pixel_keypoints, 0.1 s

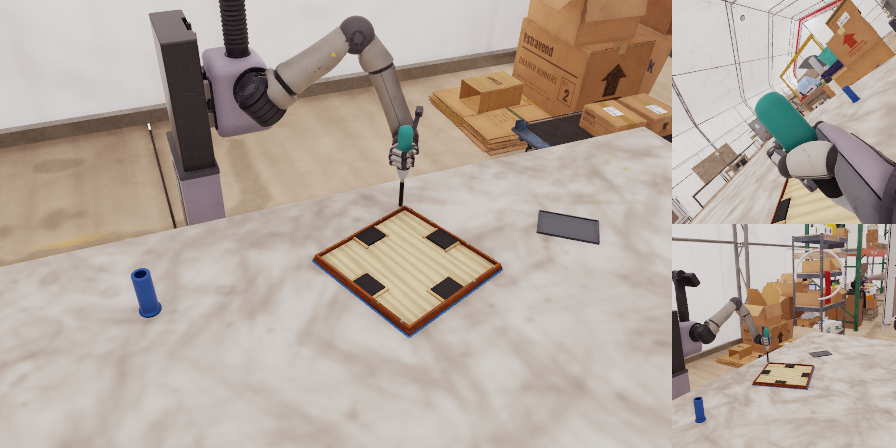R 189 -148 1374, 50 43 -75, -86 24 -44, 0, tips 31 50 88, 16 28 64, 4 26 63, -7 23 59. Base. Camera 914, 0 -79 -61

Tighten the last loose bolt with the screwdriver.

R550380500583403500576406500t499511493i500508477m501514484r499512483 B500500500
